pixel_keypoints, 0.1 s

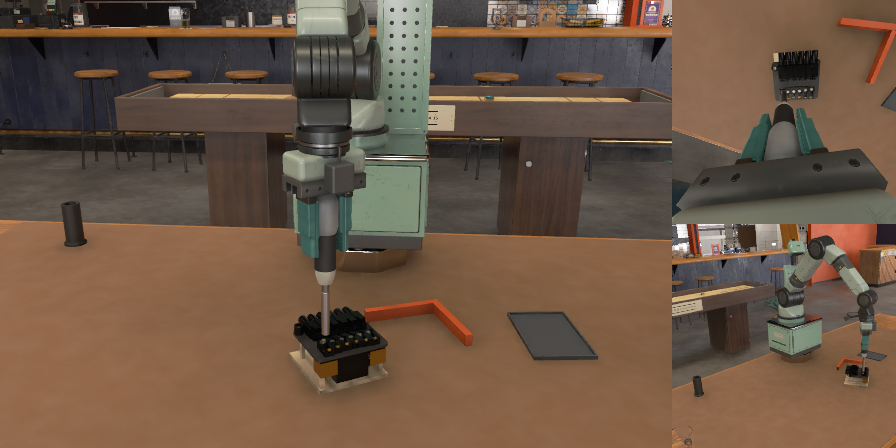R -14 25 852, 0 95 32, 85 -17 50, 35. Camera 502, 0 -95 -32

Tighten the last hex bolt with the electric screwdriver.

R485396500479533510493528490
